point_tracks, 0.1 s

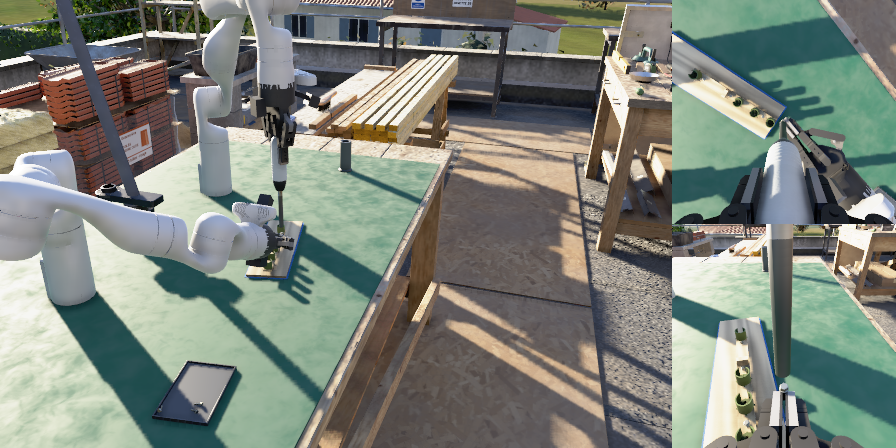R -131 35 1323, 28 1 96, 95 14 -28, 2. L -121 -156 1262, 0 91 41, 49 36 -79, 32. Camera 702, 1 -91 -42
0: (254.8, 239.7, 1.208)
1: (272.1, 237.9, 1.326)
2: (281.2, 239.4, 1.320)
10: (275.8, 93.6, 1.213)
11: (283.4, 153.1, 1.242)
12: (273.3, 146.8, 1.283)

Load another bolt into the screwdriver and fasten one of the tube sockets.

0: (254.7, 239.9, 1.208)
1: (272.4, 238.1, 1.326)
2: (280.7, 239.4, 1.320)
10: (275.9, 96.2, 1.215)
11: (280.3, 153.5, 1.257)
12: (276.4, 151.0, 1.272)
